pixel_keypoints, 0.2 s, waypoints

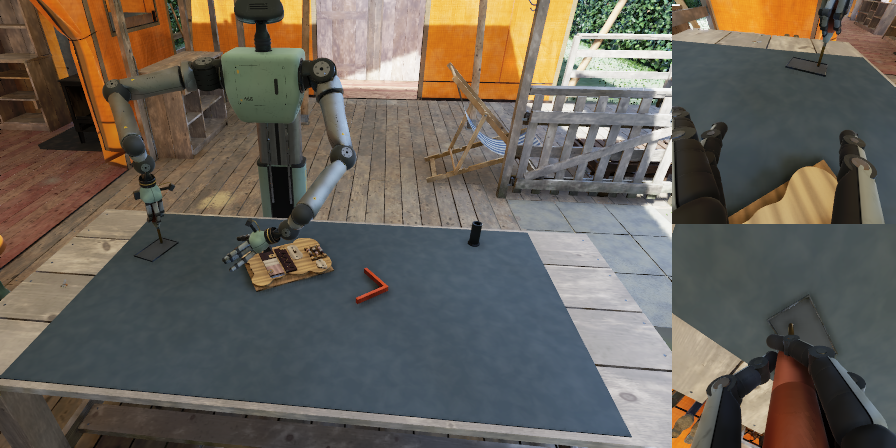R -726 -26 1720, -6 84 54, 64 44 -63, 25, tips 0 -14 143, 23 -9 142, 0 28 148, -23 -3 144. L -376 93 1596, -90 31 30, 10 -51 85, 126, tips 0 76 145, 23 -102 130, 0 -74 147, -23 -102 129. Base. Camera 987, 0 -86 -52

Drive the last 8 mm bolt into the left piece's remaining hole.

R312452492314491486319494495t500527482i500501500m500471489r500496499 L426521500t500500500i500499498 B500500500
